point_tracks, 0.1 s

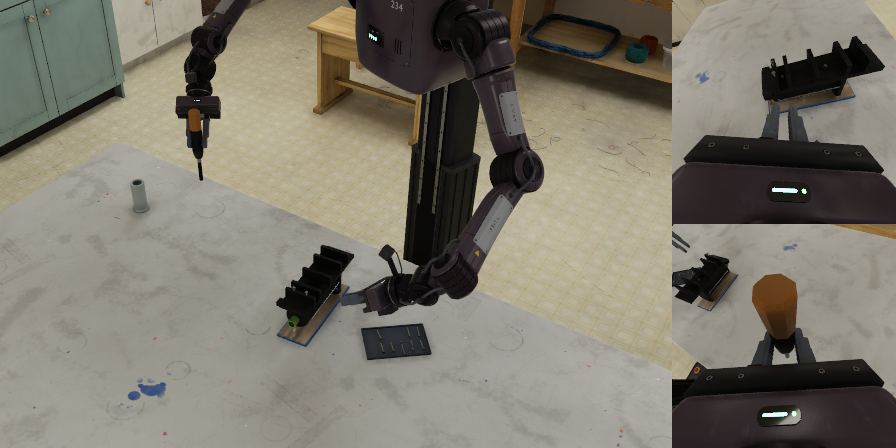R -358 -210 2044, 0 98 -22, -100 0 -2, 28. L 28 166 1752, -76 20 63, 58 -25 78, 12. Base. Camera 1332, 1 -79 -61
0: (197.9, 97.9, 2.070)
1: (205.5, 141.8, 2.044)
2: (186.9, 141.7, 2.044)
10: (391.0, 290.6, 1.677)
11: (351.7, 296.0, 1.764)
12: (343.5, 300.6, 1.739)
base: (0.000, 0.000, 0.000)

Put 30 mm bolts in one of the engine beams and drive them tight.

0: (204.5, 104.4, 2.034)
1: (208.6, 149.0, 2.009)
2: (200.5, 149.1, 2.008)
10: (399.0, 287.6, 1.670)
11: (368.7, 305.5, 1.764)
12: (358.8, 308.3, 1.741)
